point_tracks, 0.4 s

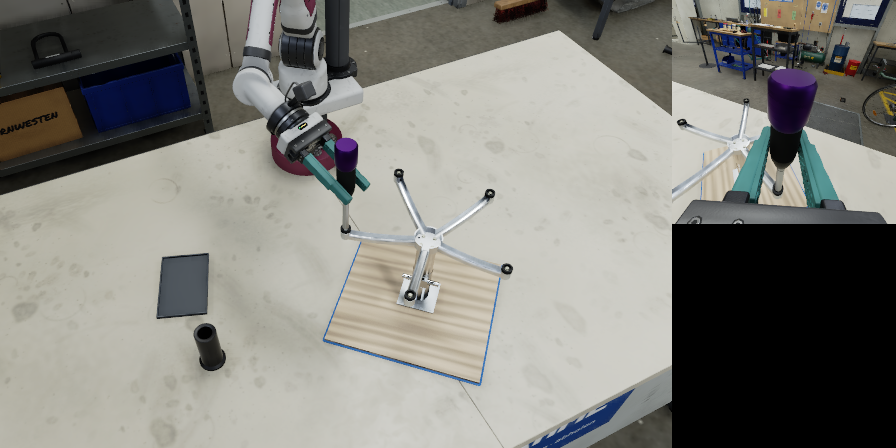R 28 -55 983, 67 72 -15, -69 55 -48, 31. Camera 1014, 0 -66 -75
0: (302.1, 135.4, 1.001)
1: (363.2, 180.4, 0.995)
2: (341.5, 197.1, 0.971)

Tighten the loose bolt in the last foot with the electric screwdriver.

0: (302.5, 137.1, 1.003)
1: (356.9, 187.1, 0.990)
2: (348.3, 193.7, 0.981)
